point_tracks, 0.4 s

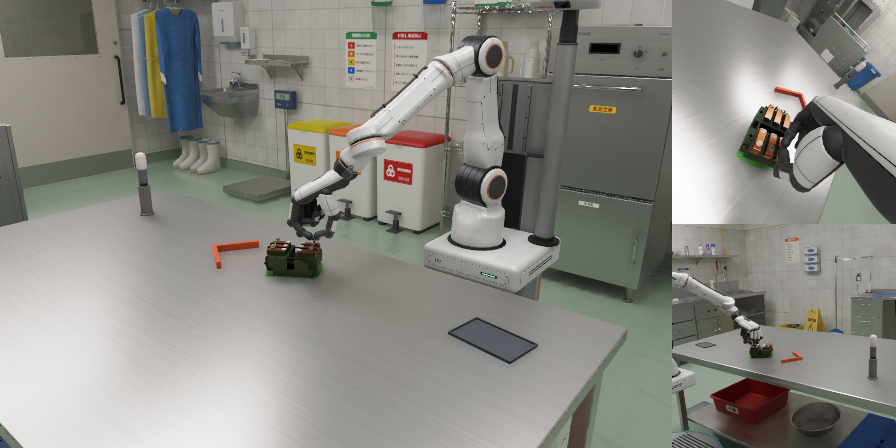R -58 41 1475, 1 95 31, -96 -8 28, 0, tips 24 54 155, 26 78 157, 9 62 101, -14 57 90, -30 56 81. Base. Camera 598, -1 -95 -33
0: (311.8, 194.3, 1.439)
1: (316.4, 239.3, 1.472)
2: (309.1, 238.6, 1.478)
3: (0.024, 0.054, 0.155)
4: (0.026, 0.078, 0.157)
5: (0.009, 0.062, 0.101)
6: (-0.014, 0.057, 0.090)
7: (-0.030, 0.056, 0.081)
base: (0.000, 0.000, 0.000)

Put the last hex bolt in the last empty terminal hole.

0: (311.9, 195.2, 1.440)
1: (316.5, 240.2, 1.473)
2: (309.1, 239.5, 1.479)
3: (0.024, 0.055, 0.154)
4: (0.026, 0.076, 0.156)
6: (-0.014, 0.057, 0.089)
7: (-0.030, 0.056, 0.082)
